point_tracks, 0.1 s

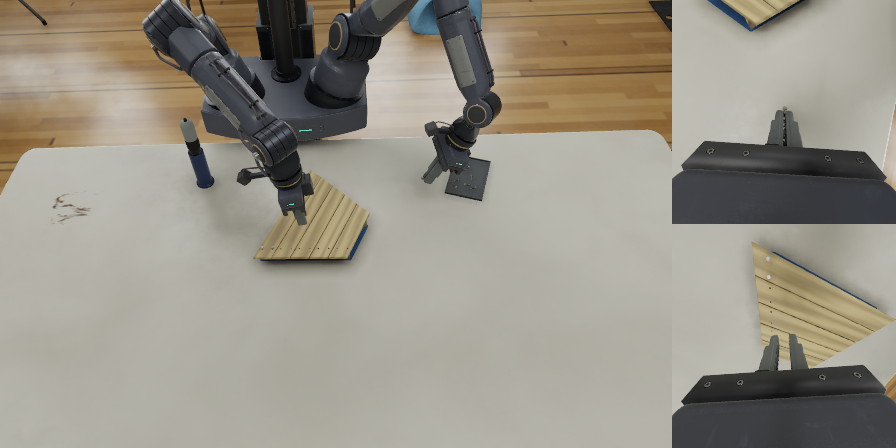R -77 -18 1167, 18 61 77, -10 -77 63, 14. L 231 -116 1297, -40 61 69, -12 -78 62, 2. Base. Camera 1011, -4 -63 -77
0: (287.1, 178.7, 1.074)
1: (300.8, 220.9, 1.156)
2: (300.0, 209.3, 1.178)
10: (455.1, 141.8, 1.214)
11: (427.1, 173.2, 1.304)
12: (429.1, 179.5, 1.290)
base: (0.000, 0.000, 0.000)

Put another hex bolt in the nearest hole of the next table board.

0: (298.4, 172.5, 1.074)
1: (311.4, 215.1, 1.156)
2: (310.3, 203.6, 1.178)
10: (444.8, 154.1, 1.205)
11: (409.1, 182.3, 1.282)
12: (410.8, 188.4, 1.270)
